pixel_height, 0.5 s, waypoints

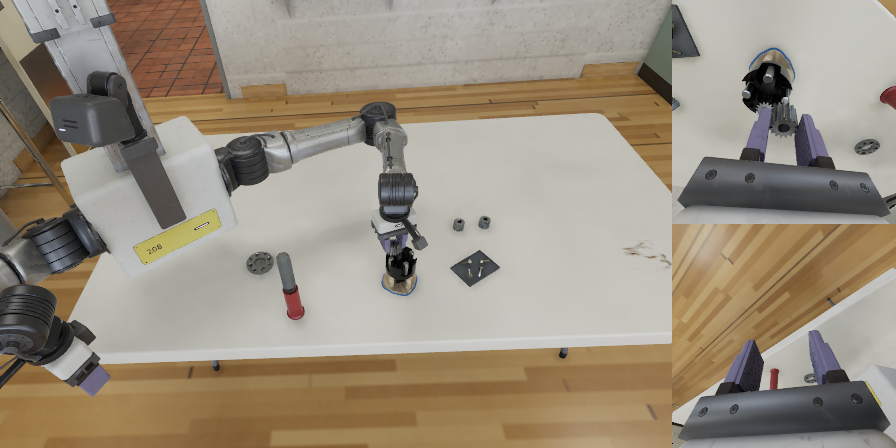R -466 644 297, 0 100 -1, -88 0 48, 56. L 94 765 671, 0 100 0, -96 0 -29, 32. Base. Camera 940, -4 72 69, 100 6 0

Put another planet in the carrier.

R083373296 L391245163500500500489 B500500500
